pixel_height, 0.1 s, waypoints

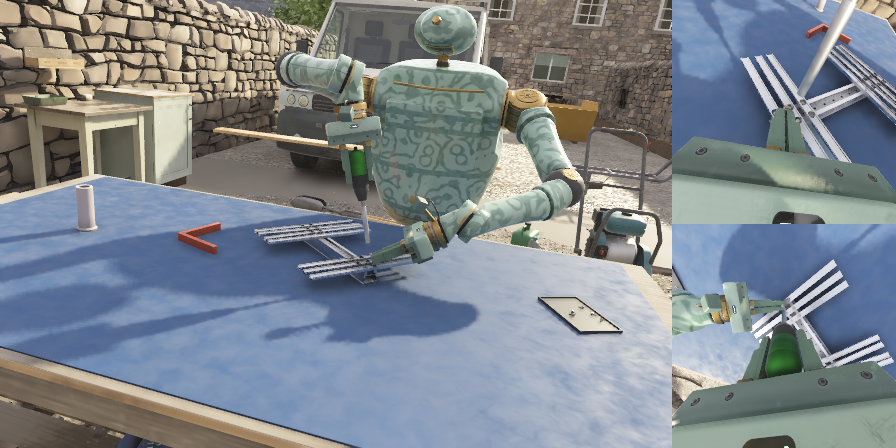R 71 228 1043, 23 97 -12, -97 21 -11, 34. L 126 399 1011, -86 50 8, 9 0 100, 2. Base. Camera 457, 3 31 95, 100 -9 0

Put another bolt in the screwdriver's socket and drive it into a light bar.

R356180221497504493490 L376255062500499500498 B500500500
